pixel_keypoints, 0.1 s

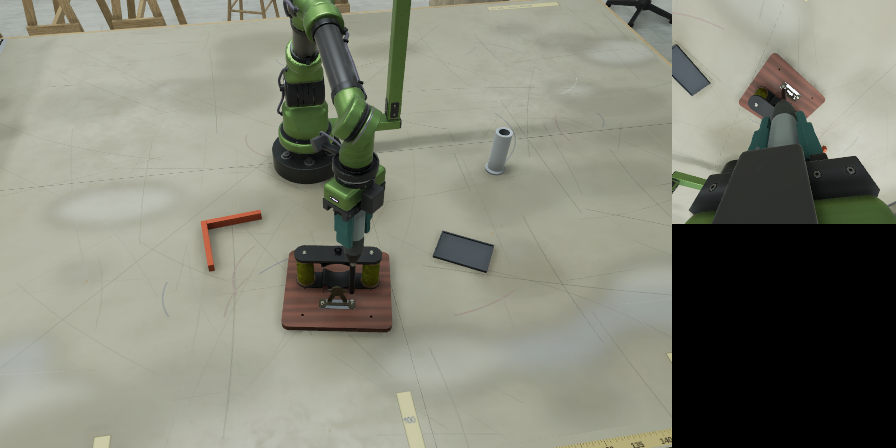R 29 12 930, 0 69 72, -66 54 -52, 35. Camera 1652, 0 -70 -72

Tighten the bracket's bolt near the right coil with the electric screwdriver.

R518428500525498497508520503
